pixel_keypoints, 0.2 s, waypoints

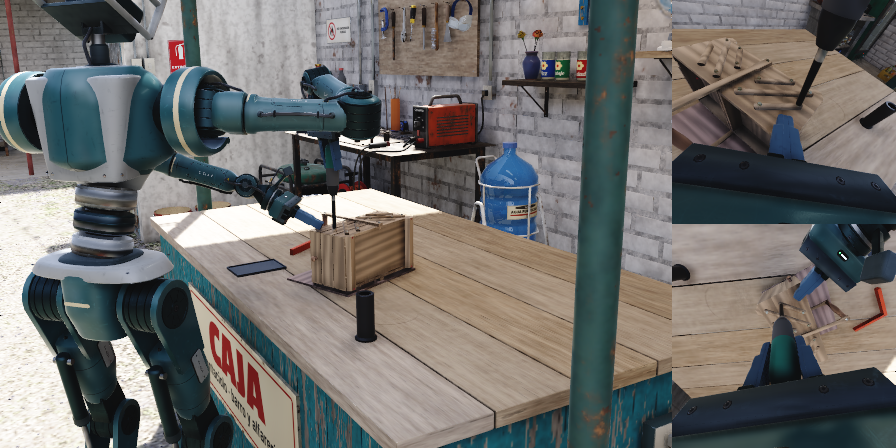R -8 -149 1734, 17 93 32, -56 -17 81, 32. L -47 0 1800, 88 47 -8, -22 25 -94, 0. Base. Camera 599, -3 -97 -24

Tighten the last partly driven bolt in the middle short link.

R487341501498412508494411493 L441466500480500500482497500 B500500500
